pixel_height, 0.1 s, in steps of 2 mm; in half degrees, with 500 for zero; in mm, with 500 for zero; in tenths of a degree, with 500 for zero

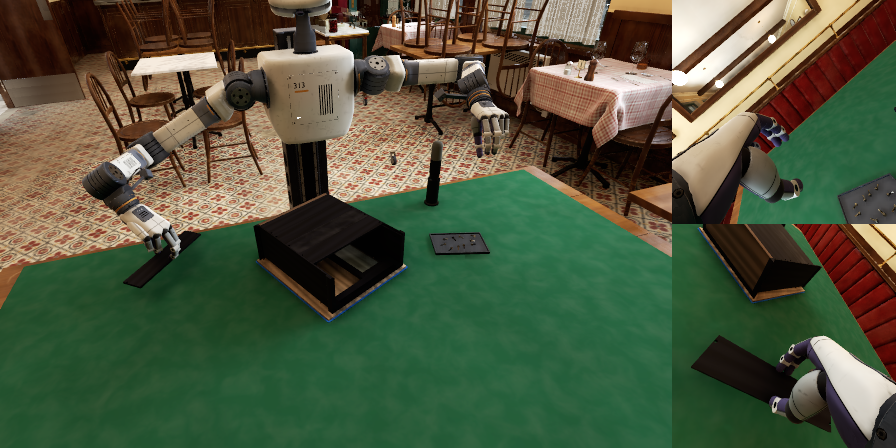R -469 606 814, 0 100 0, 91 0 -41, 36, tips 13 20 124, 24 69 125, 7 73 125, -10 43 56, -22 42 51. L 369 418 952, 3 87 -50, -3 50 87, 57, tips 15 -10 124, 24 -83 125, 6 -83 125, -10 -40 66, -21 -39 60. Base. Camera 1441, -2 55 83, 100 4 0

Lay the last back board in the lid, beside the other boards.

R169241433500504500485t505530491i499487497m499485495r500500500l500500500 L484150511500500500500t500501500i501500500m500500500r500500500l500500500 B500500500
